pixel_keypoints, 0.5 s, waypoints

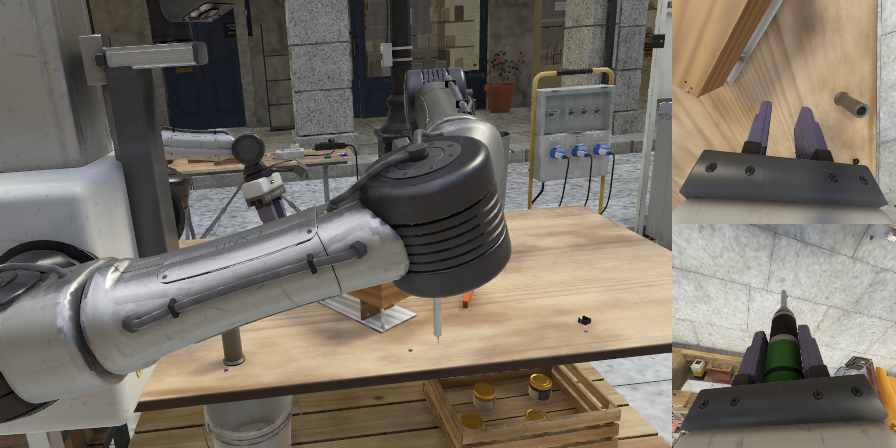R 137 3 770, 7 95 29, 86 -20 47, 33. L -141 -9 1298, 32 93 19, -38 31 -87, 29. Base. Camera 629, -6 -95 -30

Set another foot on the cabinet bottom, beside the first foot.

R597371499592504510604499490 L421420500434497500444488500 B505415664
